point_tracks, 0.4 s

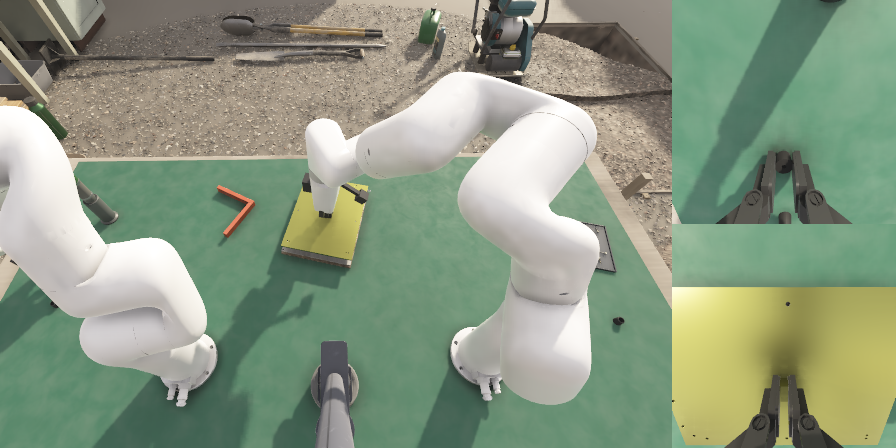R -25 -40 892, 0 55 84, -22 82 -53, 7. L -698 100 843, 0 55 84, 100 0 0, 17. Camera 795, 0 -55 -84
0: (324.5, 179.4, 0.791)
1: (326.9, 204.4, 0.899)
2: (324.5, 212.3, 0.884)
10: (27.9, 238.3, 0.742)
11: (71.6, 261.8, 0.843)
12: (57.4, 261.8, 0.843)

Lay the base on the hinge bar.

0: (324.7, 181.5, 0.796)
1: (326.8, 207.1, 0.902)
2: (325.0, 212.9, 0.891)
10: (27.8, 238.4, 0.742)
11: (68.4, 261.8, 0.843)
12: (60.6, 261.8, 0.843)
